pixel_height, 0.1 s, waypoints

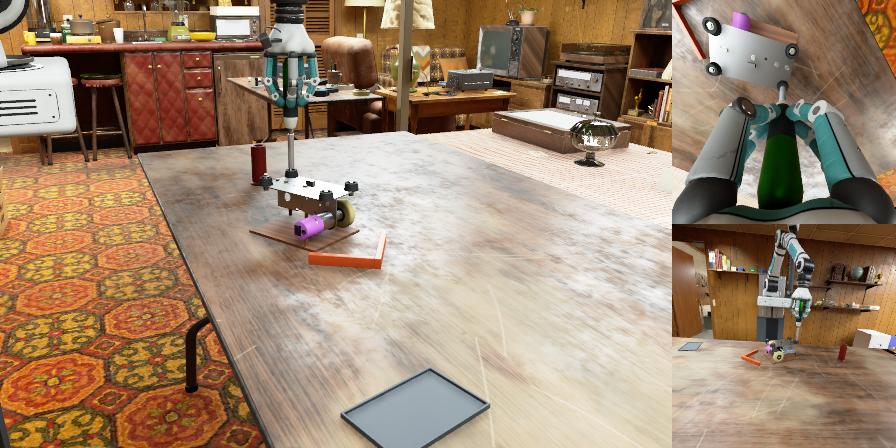R -96 177 1221, -2 100 -3, -23 2 97, 25, tips 0 -21 146, 17 -6 146, 11 15 146, -13 17 146, -22 -7 147. Base. Camera 437, 0 35 94, 100 0 0

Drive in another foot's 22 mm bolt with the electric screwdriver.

R288102253500500500486t499518490i478505486m483483485r514480485l525506485 B500500500
